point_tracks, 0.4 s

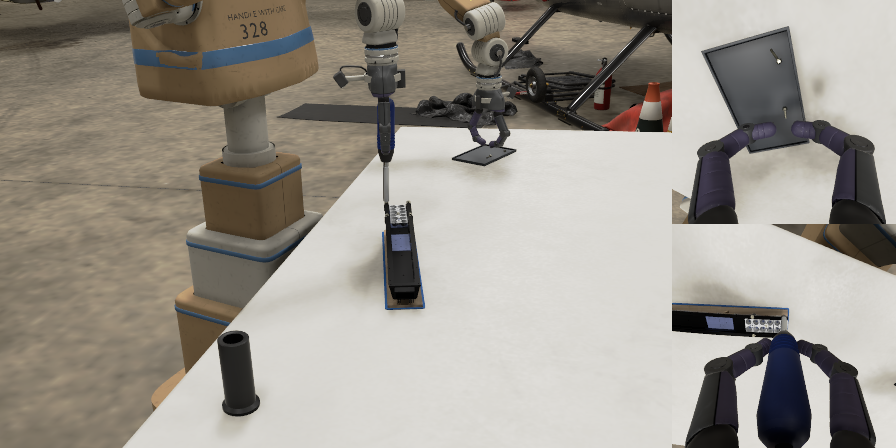R 91 -149 1381, 6 93 37, 4 -37 93, 25, tips 0 -21 145, 0 21 146. L 374 -190 1851, 5 93 37, 59 27 -76, 15, tips 0 16 129, 0 -16 131. Base. Camera 558, -6 -93 -37
0: (381.6, 77.4, 1.336)
1: (384.5, 145.8, 1.360)
2: (383.9, 139.1, 1.401)
3: (0.000, -0.021, 0.145)
4: (0.000, 0.021, 0.146)
10: (487.6, 98.2, 1.806)
11: (491.9, 147.6, 1.837)
12: (481.3, 144.8, 1.864)
13: (0.000, 0.016, 0.129)
14: (0.000, -0.016, 0.131)
base: (0.000, 0.000, 0.000)

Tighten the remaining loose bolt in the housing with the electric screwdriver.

0: (381.7, 81.3, 1.338)
1: (384.5, 148.4, 1.368)
2: (384.1, 143.8, 1.396)
3: (0.000, 0.007, 0.133)
4: (0.000, -0.019, 0.123)
10: (487.8, 98.3, 1.806)
11: (492.0, 147.7, 1.837)
12: (481.5, 144.9, 1.864)
13: (0.000, 0.016, 0.130)
14: (0.000, -0.015, 0.130)
